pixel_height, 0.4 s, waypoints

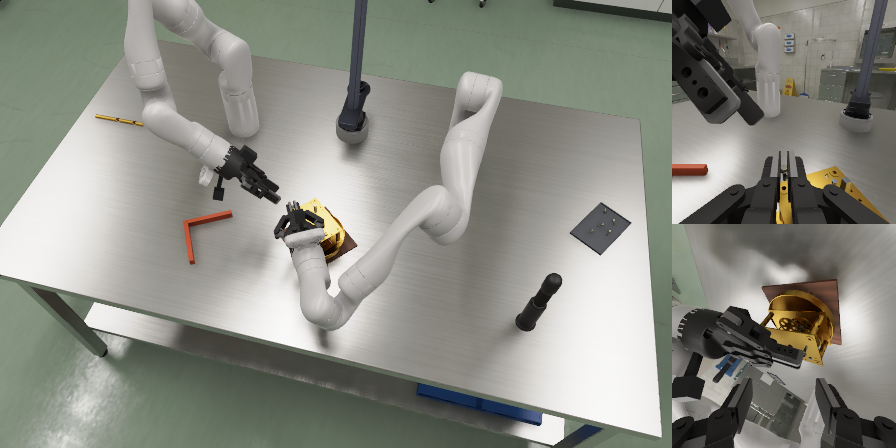R -169 1056 804, 75 63 -21, -16 48 86, 60. L -118 1109 784, -26 14 95, 96 0 27, 6. Camera 1235, -1 83 56, 100 1 0

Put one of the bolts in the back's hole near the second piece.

R271190179 L293211121500500500494
